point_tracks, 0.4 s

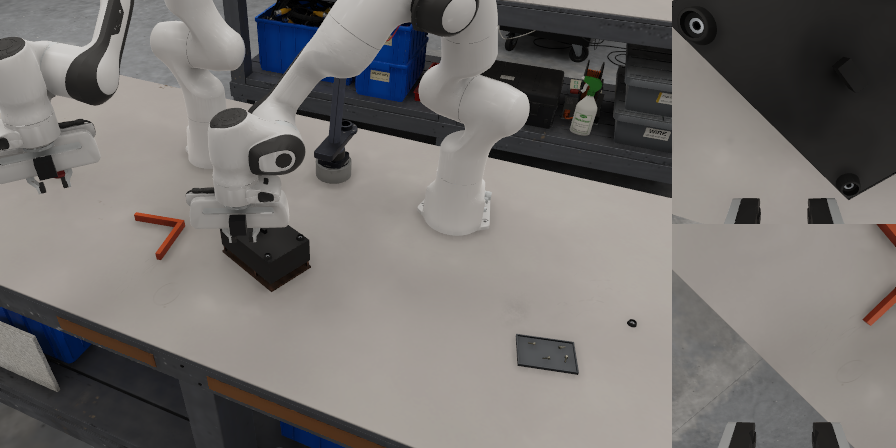R -562 -79 1179, 0 78 63, 90 -27 34, 33. L -198 26 1255, -1 78 62, 100 -2 4, 27. Camera 1697, 1 -78 -63
0: (33.1, 130.2, 1.104)
1: (38.1, 186.4, 1.170)
2: (66.2, 179.9, 1.188)
10: (236.2, 188.9, 1.181)
11: (252.8, 235.2, 1.256)
12: (230.4, 235.6, 1.255)

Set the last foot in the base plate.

0: (33.1, 130.2, 1.103)
1: (38.0, 186.4, 1.170)
2: (66.2, 179.8, 1.188)
10: (259.7, 212.7, 1.113)
11: (276.1, 259.4, 1.189)
12: (252.4, 261.1, 1.186)
